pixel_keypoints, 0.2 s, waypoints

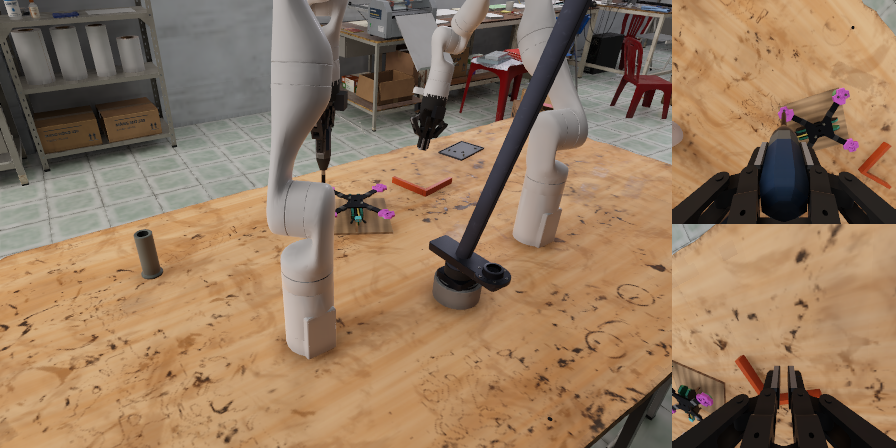R 279 -260 1537, -19 93 30, 93 8 36, 8. L -30 -195 1141, -1 86 51, 28 -49 83, 34. Camera 1433, 0 -86 -52

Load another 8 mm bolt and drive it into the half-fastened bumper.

R601315515586370521598373517 L486299500489370496484379503
